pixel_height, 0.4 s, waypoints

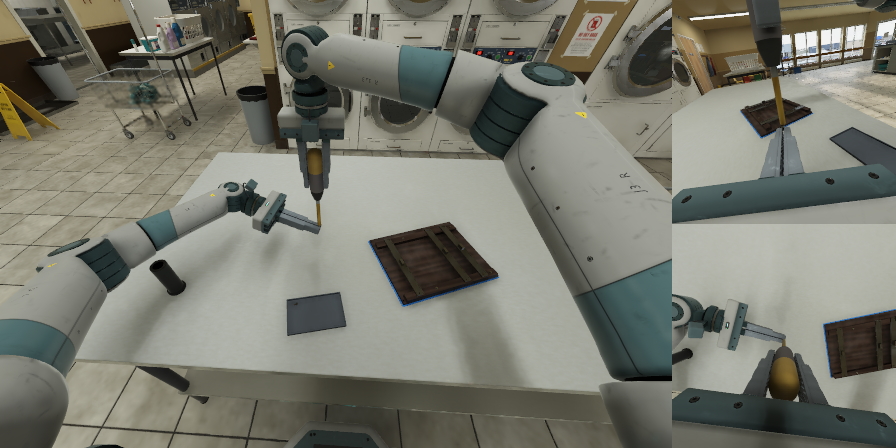R -47 342 498, 0 100 0, 100 0 -6, 35. L -57 506 502, 94 26 -23, -24 0 -97, 2. Base. Camera 619, 0 70 72, 100 0 0

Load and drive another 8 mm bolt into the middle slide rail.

R315182273500500500490 L315227114500500500498 B500500500
